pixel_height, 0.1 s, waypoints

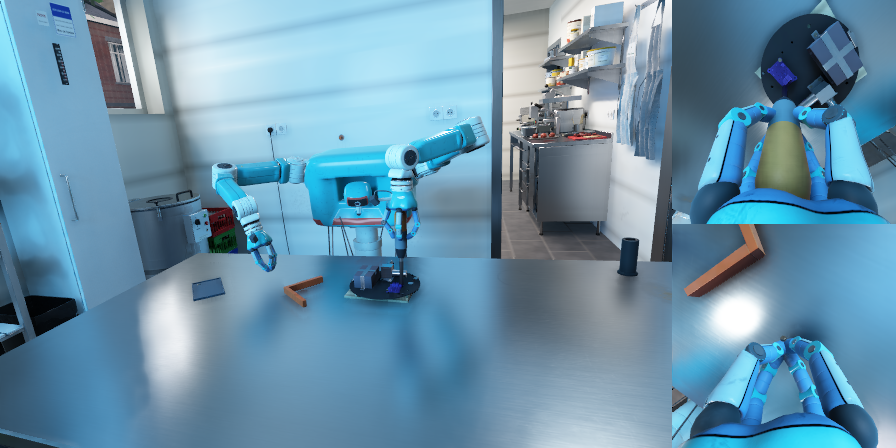R -260 436 1217, 29 93 -22, -73 37 57, 0, tips 0 -3 123, 6 0 123, 0 6 123, -8 0 121. L 154 314 1050, -6 100 -4, -95 -5 32, 26, tips 0 22 122, 19 0 122, 0 -18 122, -18 0 122. Base. Camera 483, -2 24 97, 100 9 0

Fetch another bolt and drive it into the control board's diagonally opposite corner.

R277265049492483499500t500512492i482500487m500482487r515500490 L401235166500501501485t500473483i458493463m500541464r539492468 B499500500
